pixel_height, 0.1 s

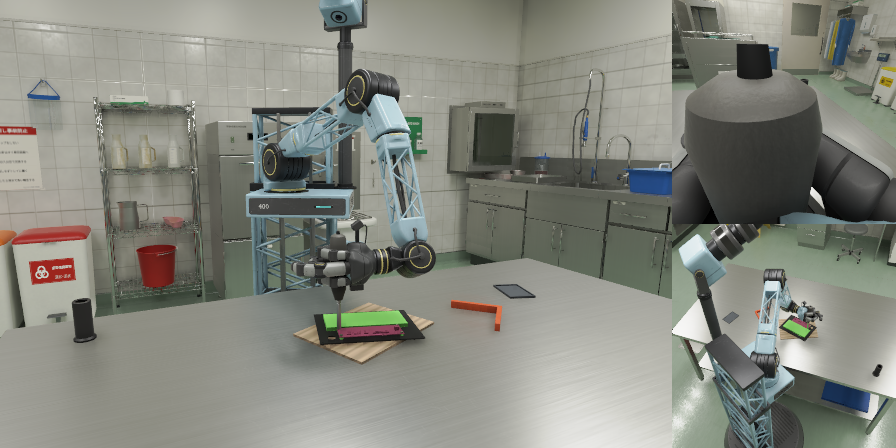R -86 270 979, -98 0 -20, -19 1 98, 0, tips 0 -4 169, 30 -38 66, 0 -20 112, -30 -37 65. Base. Camera 444, 0 17 98, 100 0 0

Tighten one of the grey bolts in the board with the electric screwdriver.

R298266172500501501500t500521491i500546460m500511413r500551457 B500500500
